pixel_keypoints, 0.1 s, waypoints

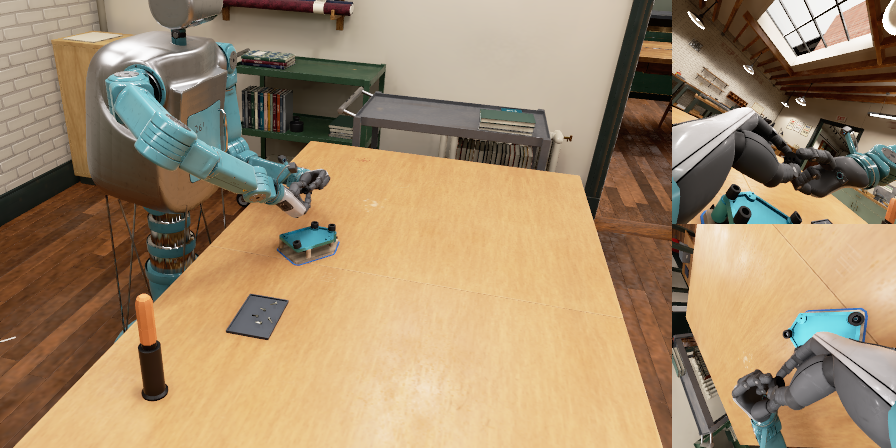R -83 -87 1557, 29 -43 86, 37 88 31, 7, tips 16 31 125, 16 61 126, 6 45 63. L -76 -96 1573, -25 42 -87, -89 24 38, 9, tips 15 -29 125, 16 -60 126, 7 -45 63. Base. Camera 783, 4 -89 -45

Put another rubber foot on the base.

R453477500467445501469455499t502512497i501489497m500500500 L483422500465448501477443499t500503500i500497500m500500500
